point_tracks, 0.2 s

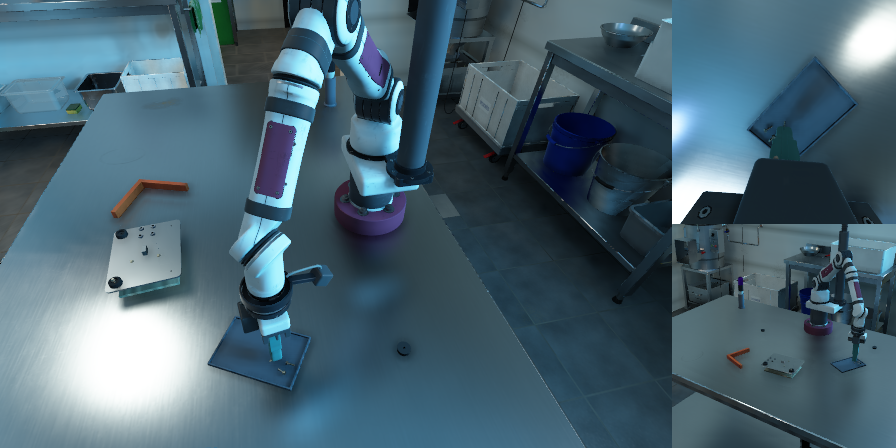R -99 208 597, -4 74 67, -37 -63 68, 0. Camera 588, 0 -73 -68
0: (268.2, 307.1, 0.516)
1: (275.9, 355.8, 0.590)
2: (272.8, 345.1, 0.604)

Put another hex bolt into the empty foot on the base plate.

0: (266.7, 310.5, 0.518)
1: (276.7, 357.4, 0.593)
2: (273.5, 346.7, 0.607)
